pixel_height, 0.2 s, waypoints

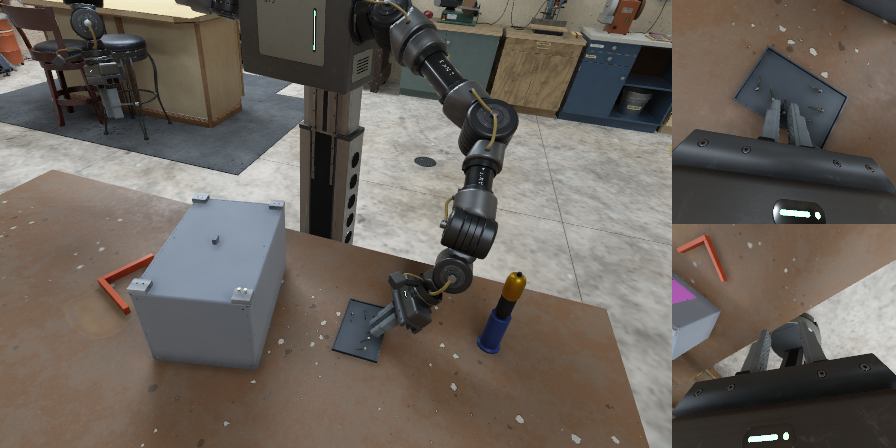R -567 394 1005, 13 97 -20, -73 23 64, 39. L 121 654 539, -61 79 -4, -5 1 100, 12. Base. Camera 678, 3 58 81, 100 -5 0

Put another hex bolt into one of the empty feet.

R114112284 L376327020500501500500 B500500500
